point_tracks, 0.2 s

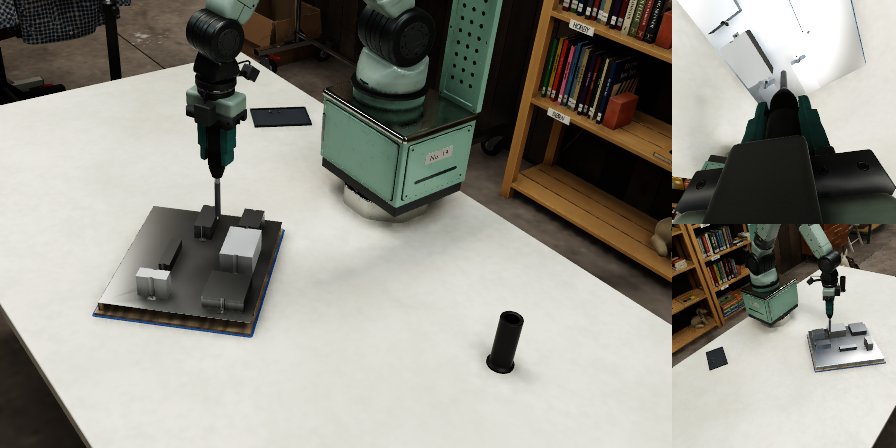R -214 -126 1396, -7 82 57, -90 -30 32, 33. Camera 1687, 7 -82 -57
0: (215.2, 92.1, 1.328)
1: (228.7, 157.1, 1.387)
2: (203.7, 149.1, 1.404)

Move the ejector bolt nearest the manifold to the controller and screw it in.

0: (221.1, 90.9, 1.326)
1: (225.5, 154.1, 1.389)
2: (218.1, 149.9, 1.399)
